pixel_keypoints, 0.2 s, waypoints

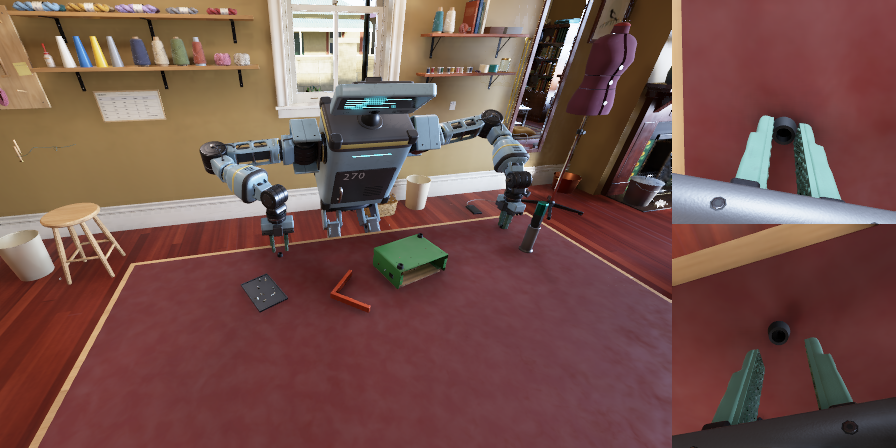R -207 88 1120, 0 86 50, 98 -10 17, 36. L 727 2 1315, -1 86 51, 20 50 -84, 19. Base. Camera 688, 0 -86 -51

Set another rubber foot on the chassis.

R440492500436535500451533500 L674458494668498498664493490 B500500500
